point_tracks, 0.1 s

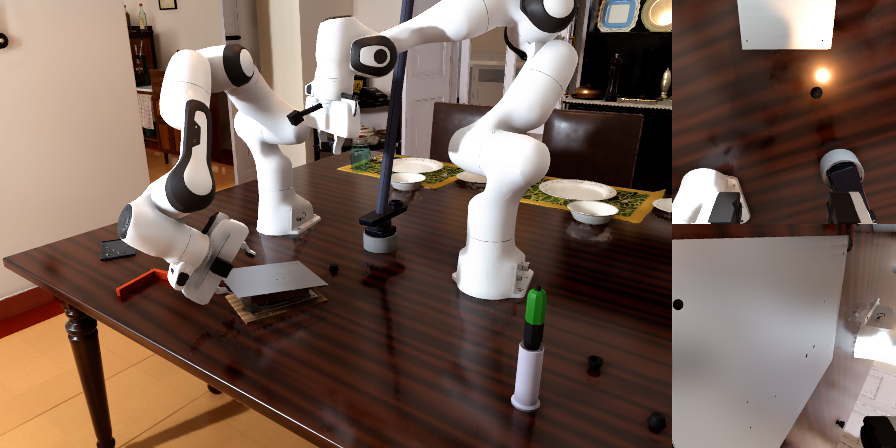R -222 108 1269, 72 41 56, 50 -86 -1, 80. L -13 -181 1289, -6 95 30, -48 -29 83, 44. Camera 632, -2 -94 -35
0: (192.8, 250.1, 1.202)
1: (227.2, 288.9, 1.270)
2: (249.0, 251.2, 1.268)
10: (332.4, 92.7, 1.254)
11: (322.9, 143.1, 1.316)
12: (336.0, 147.8, 1.263)

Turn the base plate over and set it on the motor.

0: (192.3, 254.8, 1.205)
1: (226.6, 293.4, 1.273)
2: (248.4, 255.8, 1.271)
10: (332.4, 92.7, 1.254)
11: (322.9, 143.1, 1.316)
12: (336.0, 147.9, 1.263)
